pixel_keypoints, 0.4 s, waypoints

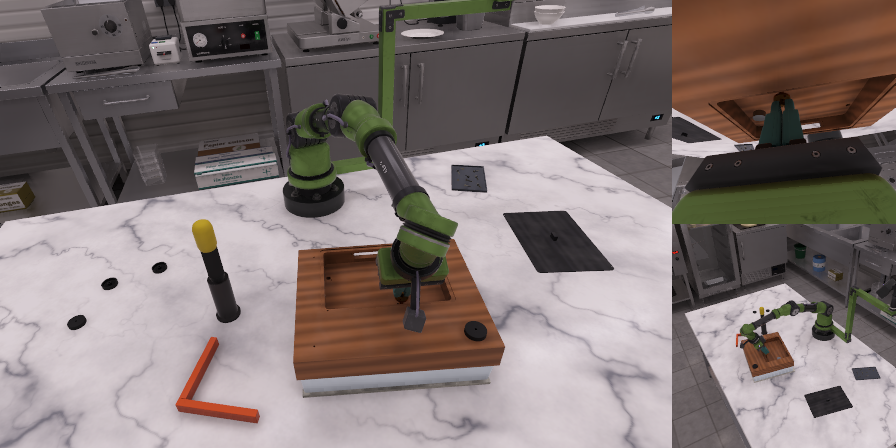R 111 106 670, 1 45 89, -100 8 -3, 6. Camera 592, -5 -81 -58

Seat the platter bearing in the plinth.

R576558504570595504558596504
